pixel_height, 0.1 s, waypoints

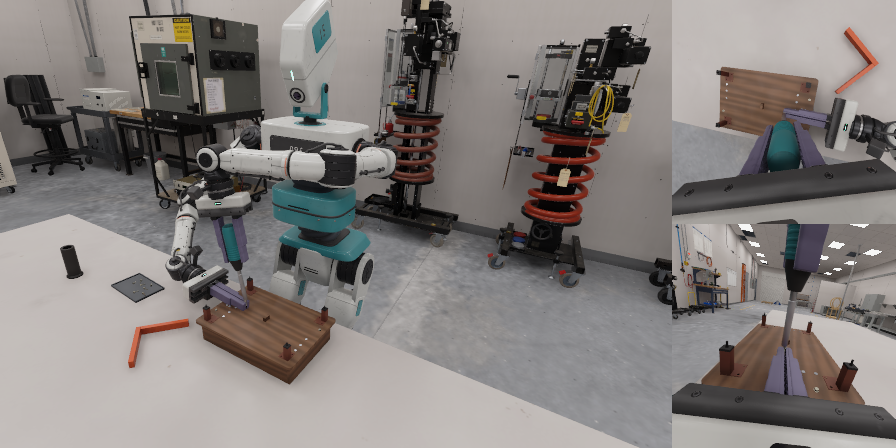R -231 609 824, 86 12 -50, -50 -1 -87, 2. L -243 469 835, 16 98 -10, -96 18 23, 37. Base. Camera 687, 1 40 92, 100 -4 0

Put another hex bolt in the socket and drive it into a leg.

R242306067503500502501 L234258214500500500463 B500500500
